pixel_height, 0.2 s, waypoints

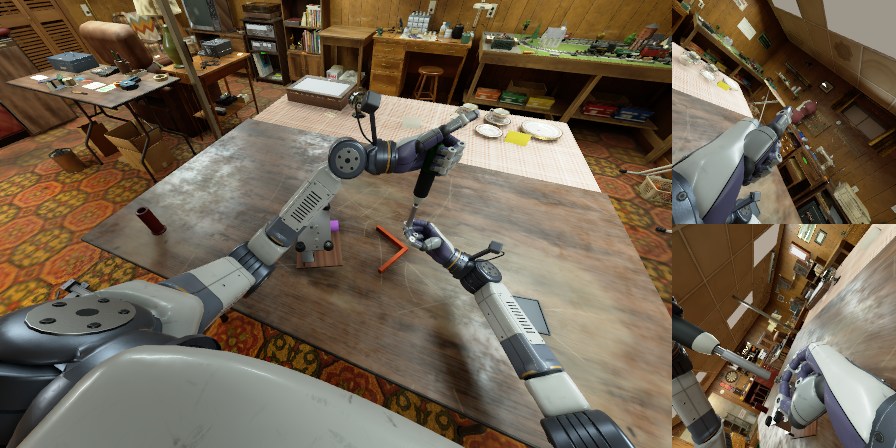R 175 480 385, -98 -20 0, 0 0 100, 0, tips 18 41 106, 19 54 108, 7 45 62, -10 43 56, -22 42 51. L 238 236 343, 80 4 -60, -60 5 -80, 0, tips 65 -95 79, 22 -35 62, 5 -31 63, -11 -29 62, -28 -40 73. Base. Head 22 49. Camera 652, 0 76 65, 100 0 0

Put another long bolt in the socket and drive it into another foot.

R401230172500500501500t502510495i503488491m500500500r500500500l500500501 L473161416500500501500t499499500i500497497m500495494r500496495l500500498 E499500
